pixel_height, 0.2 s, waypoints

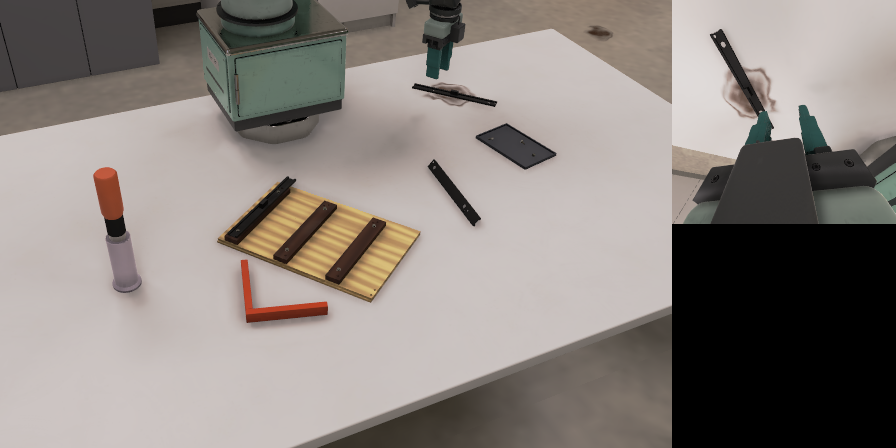R 250 790 1555, 0 100 0, -55 0 -84, 42. Camera 884, 1 63 78, 100 -2 0

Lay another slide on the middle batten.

R447065085501487500500
